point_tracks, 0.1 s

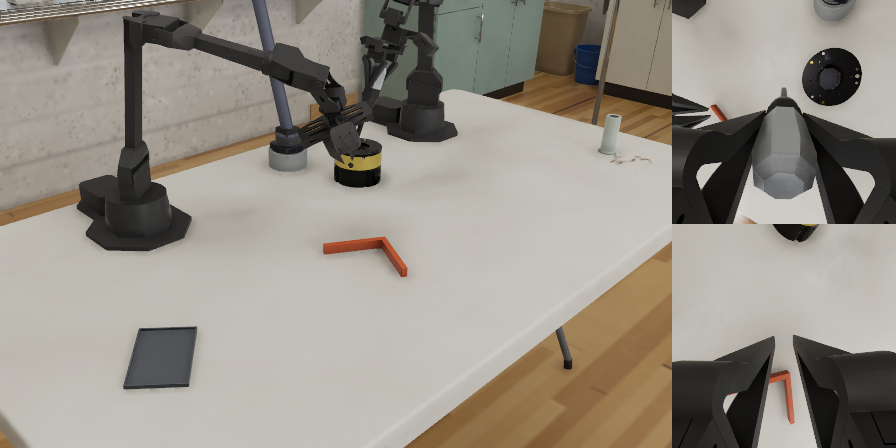R 22 -136 1478, 26 66 70, 91 -40 3, 16. L 83 -311 1606, -29 91 31, 43 -16 89, 33. Camera 703, 2 -89 -45
0: (330.1, 112.3, 1.393)
1: (337.7, 160.5, 1.477)
2: (353.8, 153.4, 1.478)
10: (388.9, 31.4, 1.569)
11: (376.7, 84.4, 1.630)
12: (367.6, 84.2, 1.583)

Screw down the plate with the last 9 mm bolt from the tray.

0: (319.0, 109.6, 1.374)
1: (324.1, 163.1, 1.447)
2: (338.6, 154.7, 1.458)
10: (366.2, 23.8, 1.577)
11: (362.5, 77.0, 1.642)
12: (348.8, 77.7, 1.606)
